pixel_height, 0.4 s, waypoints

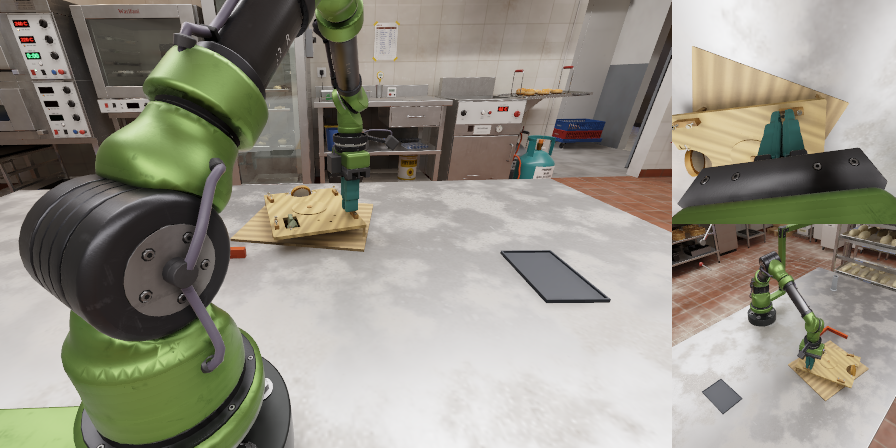R 28 255 641, 0 100 1, 34 1 -94, 6. Camera 314, -1 43 90, 100 1 0

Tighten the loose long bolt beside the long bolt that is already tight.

R349203059500572501499
